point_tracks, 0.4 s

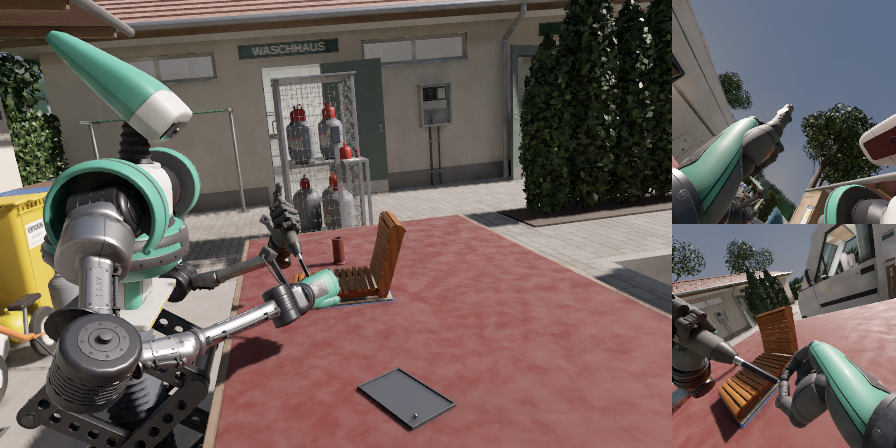R -50 142 1052, -18 24 95, 89 -38 26, 0, tips 17 39 106, 19 51 108, 7 45 63, -10 43 56, -22 42 51. L -164 -31 1061, -45 -20 -87, -76 61 25, 0, tips 66 -95 79, 22 -45 78, 5 -40 76, -11 -37 74, -29 -43 76. Base. Camera 481, -9 -97 -22
0: (321.5, 278.9, 0.938)
1: (309.4, 287.0, 1.050)
2: (317.3, 283.4, 1.055)
3: (0.017, 0.039, 0.106)
4: (0.019, 0.051, 0.108)
5: (0.007, 0.045, 0.063)
6: (-0.010, 0.043, 0.056)
7: (-0.022, 0.042, 0.051)
10: (291.3, 220.3, 1.165)
11: (260.6, 212.4, 1.063)
12: (266.8, 207.1, 1.058)
13: (0.066, -0.095, 0.079)
14: (0.022, -0.045, 0.078)
15: (0.005, -0.040, 0.076)
16: (-0.011, -0.037, 0.074)
17: (-0.029, -0.043, 0.076)
base: (0.000, 0.000, 0.000)

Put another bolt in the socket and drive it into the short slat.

0: (330.2, 274.7, 0.946)
1: (308.0, 286.8, 1.048)
2: (315.6, 283.8, 1.057)
3: (0.021, 0.056, 0.095)
4: (0.023, 0.034, 0.095)
7: (-0.021, 0.042, 0.051)
10: (291.4, 220.1, 1.165)
11: (260.5, 212.2, 1.063)
12: (266.7, 206.9, 1.058)
13: (0.065, -0.095, 0.079)
14: (0.022, -0.046, 0.075)
15: (0.005, -0.042, 0.071)
16: (-0.011, -0.037, 0.069)
17: (-0.029, -0.043, 0.075)
